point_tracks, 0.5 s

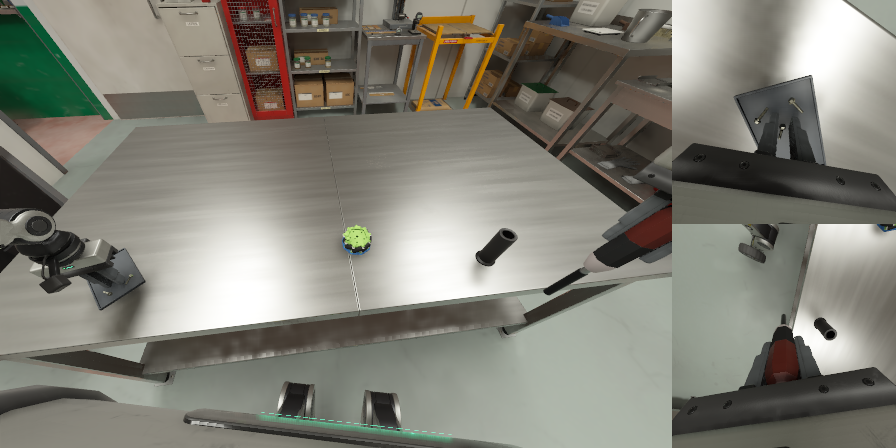R 384 22 287, 0 64 76, -51 -66 56, 30. L -544 138 545, 0 64 77, -94 26 -22, 16. Base. Head 5 50. Camera 521, 0 -64 -77
0: (775.3, 160.0, 0.196)
1: (660.1, 254.7, 0.274)
2: (611.5, 227.4, 0.301)
10: (65.9, 253.2, 0.453)
11: (102.9, 282.0, 0.541)
12: (119.9, 277.3, 0.549)
base: (0.000, 0.000, 0.000)
head: (0.088, 0.874)

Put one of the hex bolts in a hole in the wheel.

0: (776.8, 159.1, 0.195)
1: (655.5, 251.4, 0.275)
2: (616.5, 229.5, 0.297)
10: (61.8, 250.8, 0.446)
11: (103.8, 279.4, 0.536)
12: (113.4, 276.8, 0.540)
